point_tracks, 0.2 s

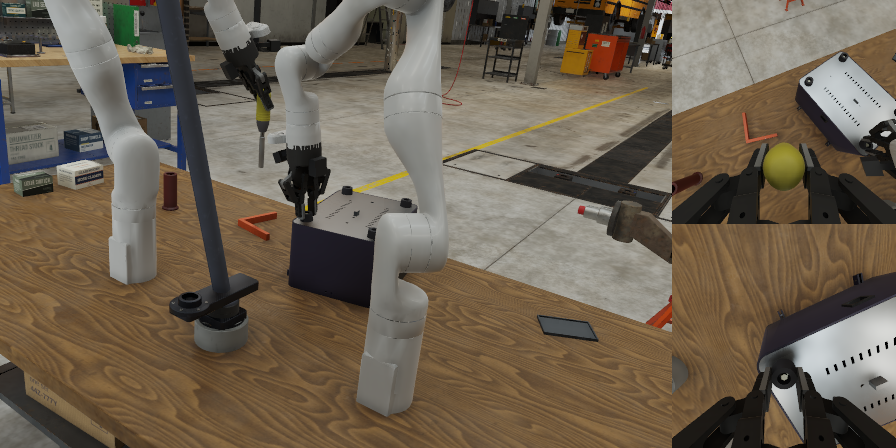R -66 -39 1335, 2 92 38, 72 -28 63, 26. L -175 -299 1444, 34 76 56, 51 35 -79, 34. Camera 627, 10 -93 -35
0: (303.3, 152.7, 1.288)
1: (297.4, 207.9, 1.320)
2: (313.1, 202.5, 1.349)
10: (240.1, 52.3, 1.377)
11: (266.5, 100.2, 1.423)
12: (257.2, 96.1, 1.465)

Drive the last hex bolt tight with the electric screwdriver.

0: (303.8, 152.6, 1.288)
1: (299.5, 207.1, 1.323)
2: (311.3, 203.1, 1.345)
10: (240.1, 52.0, 1.377)
11: (263.5, 98.5, 1.436)
12: (260.0, 96.9, 1.452)
